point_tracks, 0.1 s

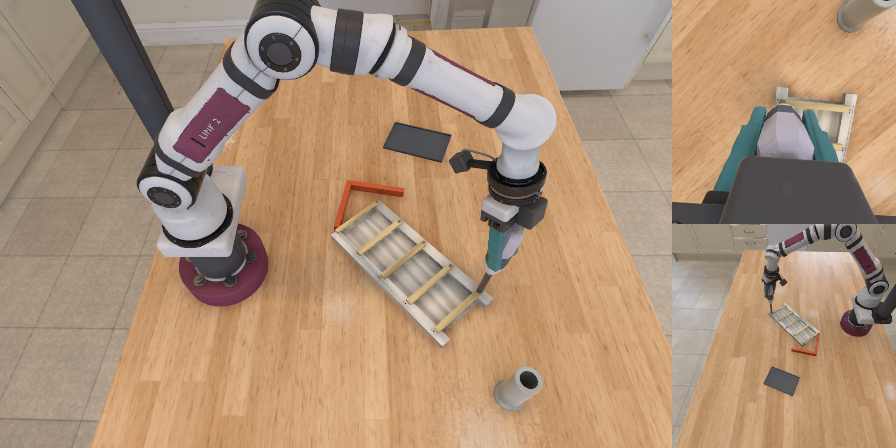R 262 48 635, 19 68 71, -77 55 -33, 33. Camera 1489, -6 -57 -82
0: (511.0, 198.4, 0.550)
1: (512.8, 244.2, 0.644)
2: (491.4, 263.8, 0.626)

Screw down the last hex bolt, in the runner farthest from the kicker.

0: (510.1, 199.9, 0.553)
1: (510.3, 246.9, 0.645)
2: (492.9, 262.8, 0.631)
